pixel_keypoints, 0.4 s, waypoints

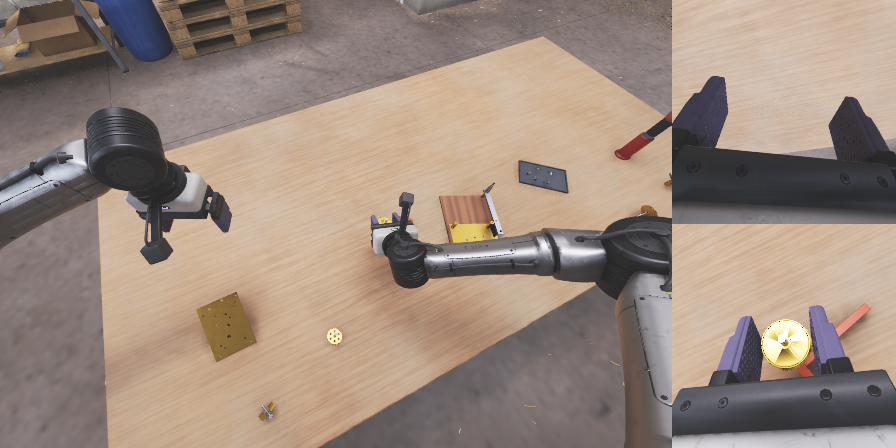R 123 -4 663, -11 -46 88, 99 -12 6, 44. L -250 -7 468, 0 47 88, -100 0 0, 94. Base. Head 0 62. Camera 697, 0 -47 -88

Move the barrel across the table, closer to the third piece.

R535537523510504515531497520 L319430500 B500500500
